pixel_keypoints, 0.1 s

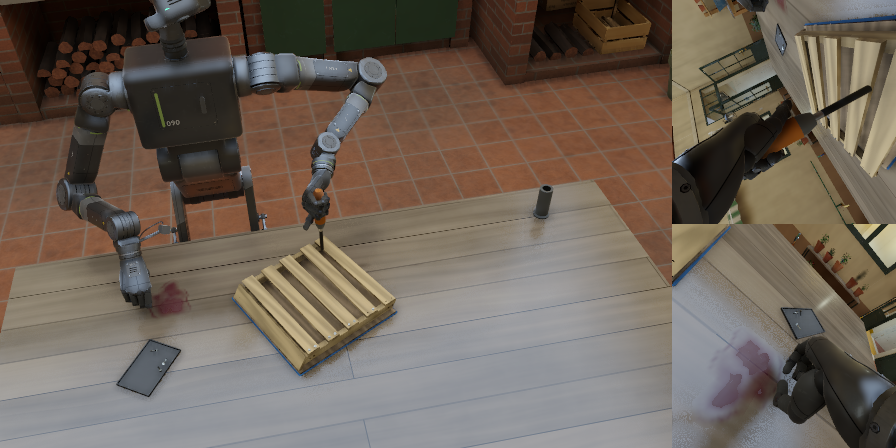R -509 212 1849, 4 73 68, 28 64 -71, 2, tips 18 34 107, 18 60 108, 7 44 74, -10 40 66, -21 39 60. L -15 -6 1776, 53 76 -37, 84 -44 30, 0, tips 66 -96 78, 22 -30 72, 6 -28 61, -11 -27 54, -28 -39 69. Base. Camera 1415, -4 -73 -68

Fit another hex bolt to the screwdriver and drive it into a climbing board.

R303569500313612498314617502t500500500i500500500m500500500r500500500l500500500 L470446501497494501490499501t499501502i500501496m500498498r500499497l500499499 B500500500
